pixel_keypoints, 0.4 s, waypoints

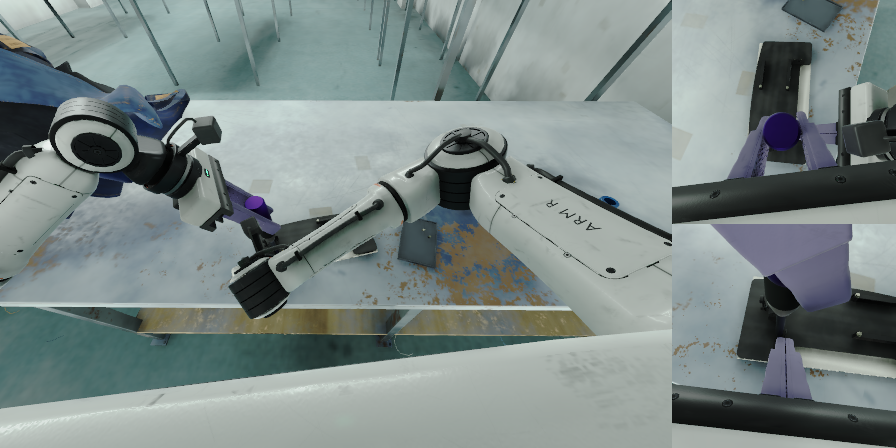R -131 90 546, -13 3 99, 97 -19 14, 0. L -136 -10 454, 45 33 83, 44 72 -53, 37. Base. Head -6 54. Camera 528, 0 -59 -81

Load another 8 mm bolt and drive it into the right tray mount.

R439565502439555500451551502 L381457515434500534431489491 B500500500
